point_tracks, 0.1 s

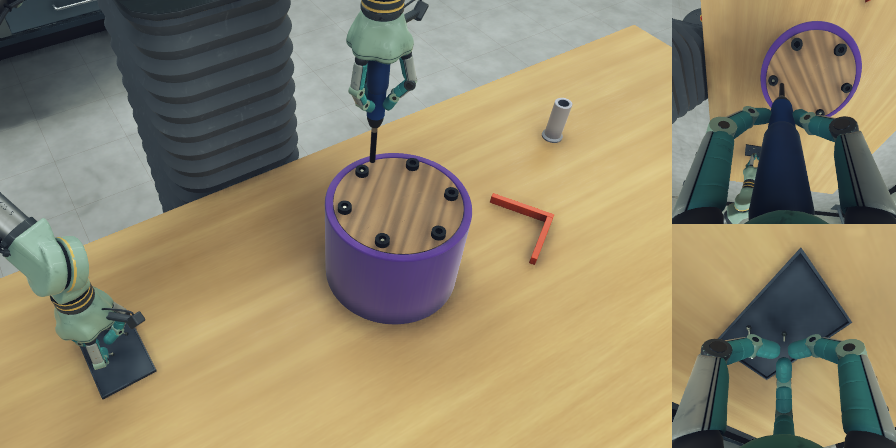R -401 212 1063, -1 65 76, -64 58 -50, 11, tips 0 -14 132, 12 7 133, -12 7 132. L 62 -193 958, -1 67 75, 97 19 -15, 22, tips 0 19 146, 20 -13 147, -12 -7 146. Base. Camera 973, 0 -65 -76
0: (80.6, 308.7, 0.971)
1: (109.6, 340.3, 1.071)
2: (94.5, 352.6, 1.055)
3: (0.000, -0.014, 0.132)
4: (0.012, 0.007, 0.133)
5: (-0.012, 0.007, 0.132)
10: (379.7, 28.8, 0.869)
11: (387.8, 100.5, 0.955)
12: (361.6, 96.3, 0.962)
13: (0.000, 0.019, 0.146)
14: (0.020, -0.013, 0.147)
15: (-0.012, -0.007, 0.146)
base: (0.000, 0.000, 0.000)

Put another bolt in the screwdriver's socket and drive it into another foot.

0: (80.9, 308.7, 0.973)
1: (109.8, 340.3, 1.072)
2: (94.7, 352.6, 1.056)
4: (0.012, 0.007, 0.132)
10: (379.8, 28.2, 0.868)
11: (383.3, 99.2, 0.956)
12: (366.3, 96.5, 0.960)
13: (0.000, -0.006, 0.132)
14: (-0.010, 0.007, 0.125)
15: (0.016, 0.008, 0.124)
